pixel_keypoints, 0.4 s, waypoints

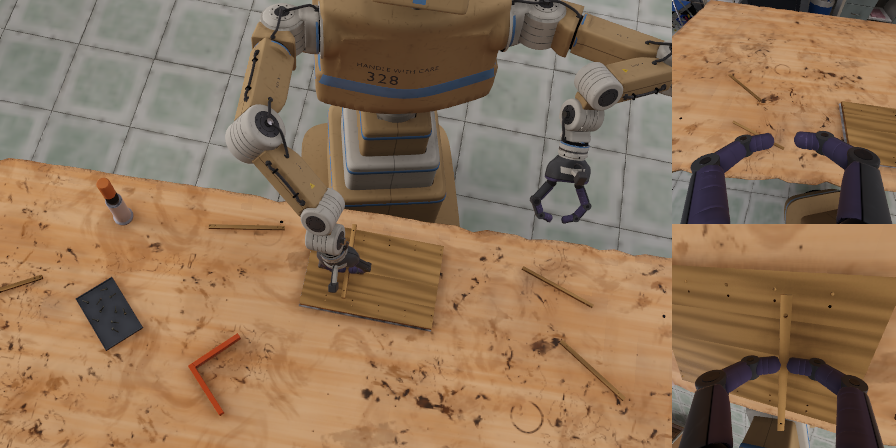R 28 109 1778, 21 35 91, -97 -6 25, 5, tips 0 -12 129, 0 10 129. L 471 -3 1640, -12 93 35, -99 -9 -10, 20, tips 0 19 130, 0 -18 131. Base. Camera 1742, 2 -37 -93

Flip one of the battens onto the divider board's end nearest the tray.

R501548506504574508497572505t500502499i500497498 L734416497716496498735497496i500499500
